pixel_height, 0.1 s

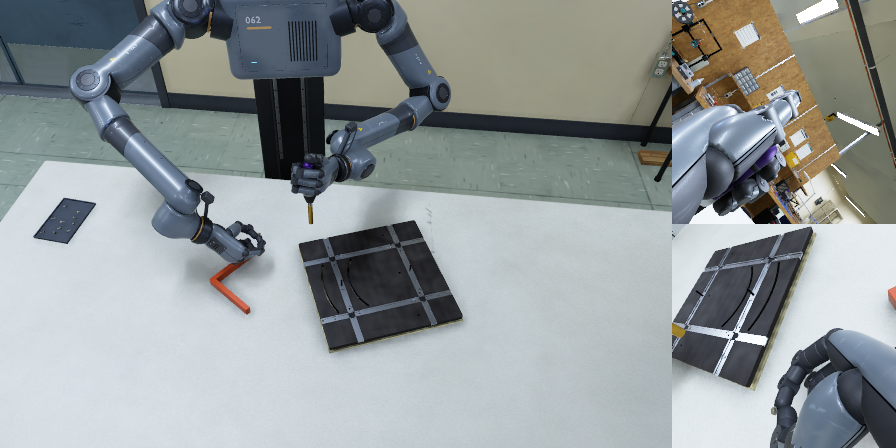R -189 1024 922, 59 44 68, 48 48 -73, 0, tips 17 39 107, 24 51 109, 6 44 68, -13 42 61. L -114 797 920, -96 -26 -10, -15 19 97, 0, tips 70 -94 79, 25 -47 84, 6 -37 74, -13 -38 73. Base. Camera 1087, 0 73 69, 100 0 0

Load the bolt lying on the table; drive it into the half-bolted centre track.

R258237069513506490500t502502500i500497498m500500500r500500500 L266164297499504500500t498498500i500501498m500498496r500499497 B500500500
